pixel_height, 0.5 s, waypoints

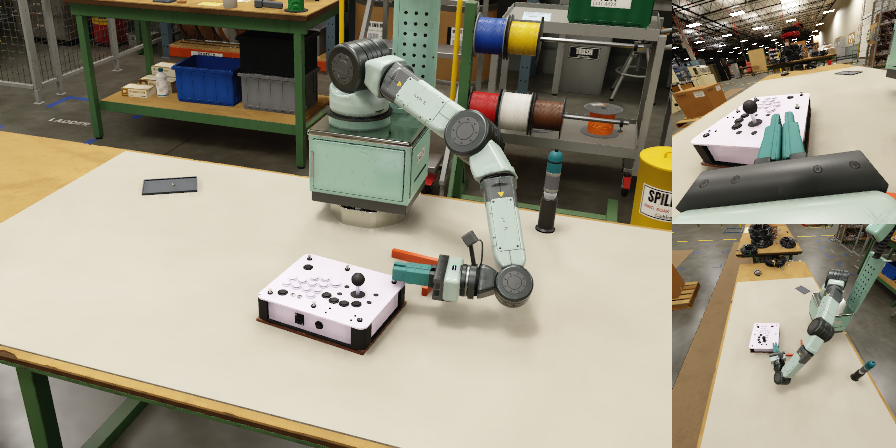R 128 745 1271, -97 -1 24, 24 -2 97, 6. Camera 829, 0 45 89, 100 0 0

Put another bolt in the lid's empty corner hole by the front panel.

R398272082500500500494
